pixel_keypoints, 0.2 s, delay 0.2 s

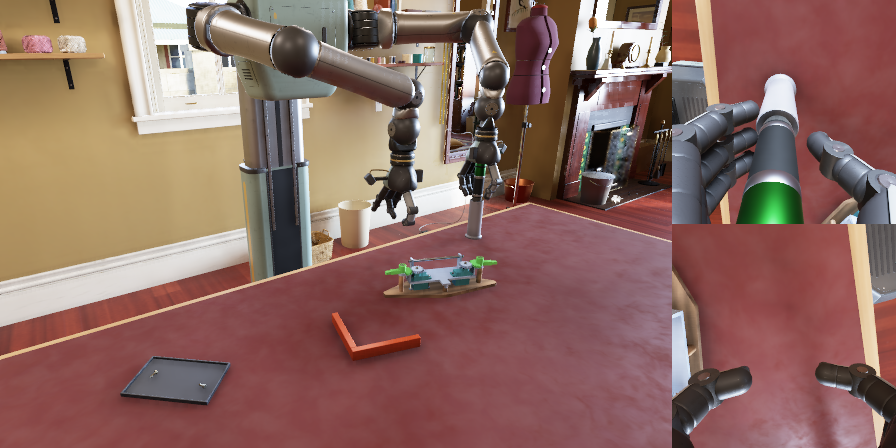R 162 -6 1109, 0 95 31, -35 -29 89, 44, tips 0 -32 129, 23 102 129, 0 30 130, -23 97 134. L 410 -92 1242, 0 94 34, 54 28 -79, 38, tips 0 28 144, 23 -28 146, 0 -29 146, -23 -28 146. Base. Camera 1256, -2 -94 -35

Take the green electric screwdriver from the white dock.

R564426500568501500556490500t500499501i500500500m500500500r500505496 L646388500647453507636448494t500485496i500510498m500509498r500509498 B500500500
